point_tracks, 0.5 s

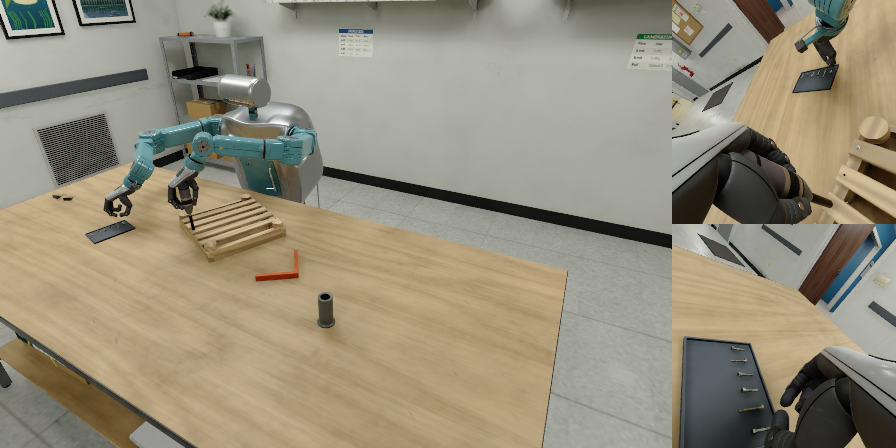R -839 -24 1578, -5 94 35, -100 -4 -1, 0, tips 18 36 106, 18 58 108, 6 44 74. L -503 -68 1381, 11 87 48, 96 -22 18, 25, tips 20 -27 124, 23 -67 124, 6 -66 124. Base. Camera 761, -2 -87 -49
0: (114.0, 186.7, 1.537)
1: (121.0, 216.8, 1.579)
2: (115.7, 216.6, 1.578)
3: (0.018, 0.036, 0.106)
4: (0.018, 0.058, 0.108)
5: (0.006, 0.044, 0.074)
10: (176.2, 169.9, 1.324)
11: (193.5, 201.6, 1.385)
12: (180.0, 204.4, 1.377)
13: (0.020, -0.027, 0.124)
14: (0.023, -0.067, 0.124)
15: (0.006, -0.066, 0.124)
base: (0.000, 0.000, 0.000)

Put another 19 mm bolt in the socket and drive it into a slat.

0: (113.9, 187.0, 1.537)
1: (121.0, 217.1, 1.579)
2: (115.6, 216.8, 1.578)
3: (0.018, 0.035, 0.106)
4: (0.019, 0.059, 0.108)
5: (0.006, 0.044, 0.073)
10: (177.0, 173.8, 1.330)
11: (192.0, 205.5, 1.391)
12: (183.1, 207.4, 1.386)
13: (0.022, -0.059, 0.111)
14: (0.021, -0.050, 0.118)
15: (0.006, -0.053, 0.118)
